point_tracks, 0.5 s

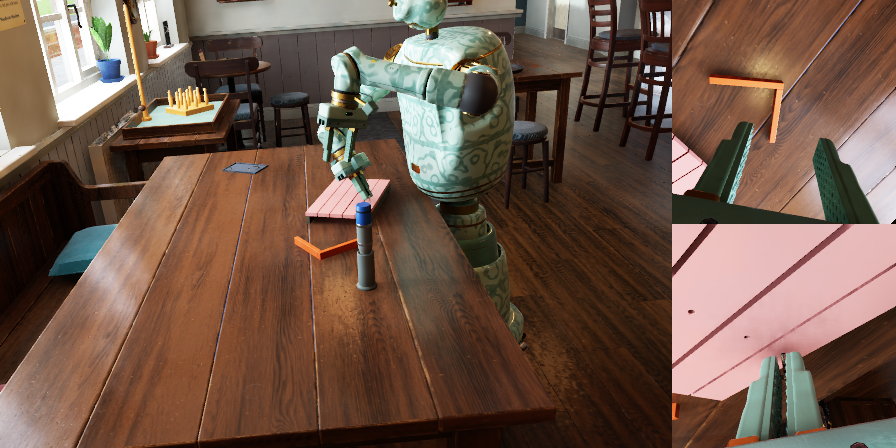R 91 -86 1785, 47 88 -5, 72 -35 60, 6. L 4 -162 1435, -14 94 32, -87 4 -50, 47. Base. Camera 683, -6 -92 -39
0: (346.5, 158.7, 1.792)
1: (362.6, 195.4, 1.778)
2: (368.6, 192.6, 1.793)
10: (343.8, 105.1, 1.396)
11: (324.4, 155.1, 1.418)
12: (348.6, 155.4, 1.451)
base: (0.000, 0.000, 0.000)

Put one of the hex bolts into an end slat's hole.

0: (346.7, 158.9, 1.793)
1: (363.4, 195.2, 1.781)
2: (368.1, 193.1, 1.793)
10: (343.8, 104.9, 1.396)
11: (324.3, 154.9, 1.418)
12: (348.5, 155.3, 1.451)
